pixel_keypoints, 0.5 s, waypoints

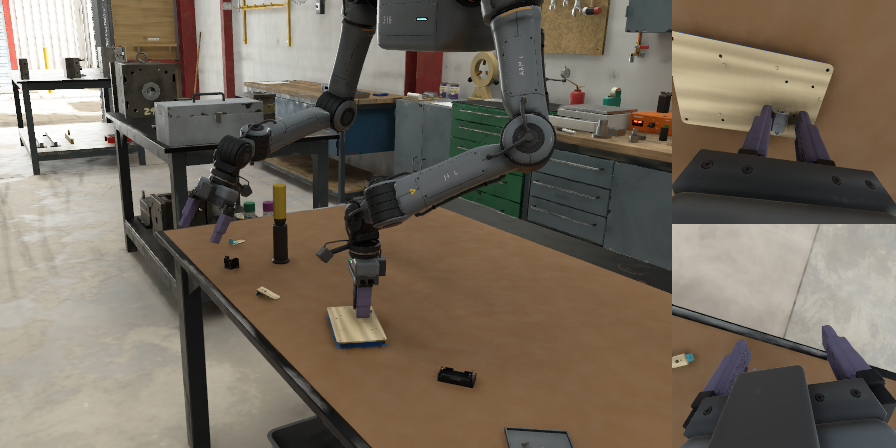R -331 15 1534, -40 91 2, -81 -37 45, 94. L 55 180 1351, -3 95 31, -14 -31 94, 32. Base. Camera 594, 1 -96 -29

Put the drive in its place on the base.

R384441499381521499348495499 L527536494523608491526622496 B500500500
